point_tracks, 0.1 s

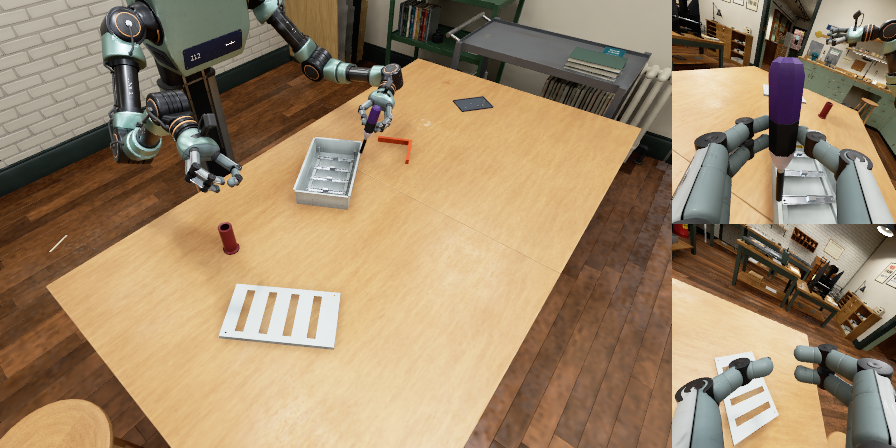R -221 -75 786, 61 76 -23, -53 17 -83, 20, tips 0 -19 129, 12 18 131, -12 18 131. L 112 -320 1235, -36 81 -47, -92 -39 3, 24, tips 0 20 146, 12 -21 146, -12 -21 146. Base. Camera 877, -1 -69 -72
0: (195.1, 144.0, 0.814)
1: (233.4, 185.1, 0.802)
2: (218.5, 186.8, 0.769)
3: (0.000, -0.019, 0.129)
4: (0.012, 0.018, 0.131)
5: (-0.012, 0.018, 0.131)
10: (381.5, 98.1, 1.291)
11: (363.7, 120.0, 1.236)
12: (376.4, 125.3, 1.234)
13: (0.000, 0.020, 0.146)
14: (0.012, -0.021, 0.146)
15: (-0.012, -0.021, 0.146)
base: (0.000, 0.000, 0.000)

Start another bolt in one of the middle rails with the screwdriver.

0: (195.0, 143.9, 0.814)
1: (233.3, 184.9, 0.802)
2: (218.4, 186.7, 0.769)
3: (0.000, -0.018, 0.129)
4: (0.012, 0.017, 0.131)
5: (-0.012, 0.017, 0.131)
10: (373.9, 98.5, 1.293)
11: (354.9, 119.1, 1.237)
12: (363.3, 122.1, 1.230)
13: (0.000, -0.004, 0.135)
14: (0.012, -0.002, 0.139)
15: (-0.012, -0.003, 0.139)
